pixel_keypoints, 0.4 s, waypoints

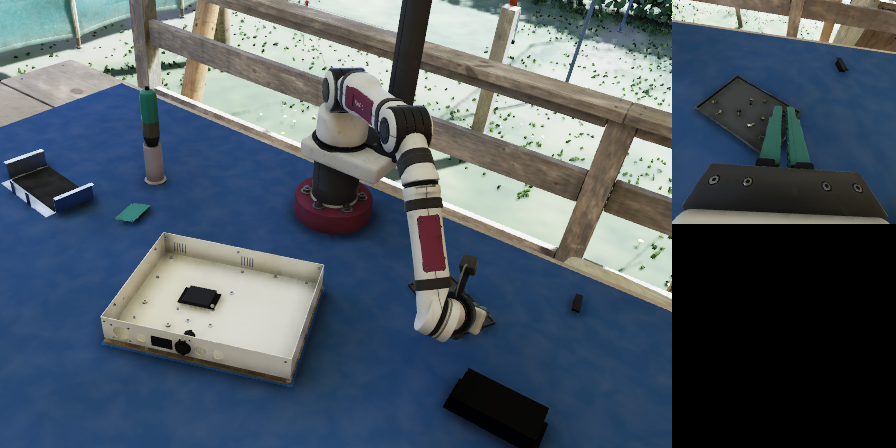R 251 153 1083, 44 9 89, 82 36 -44, 6. Camera 768, 9 -81 -58

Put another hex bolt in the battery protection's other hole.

R568614448591629446601630447
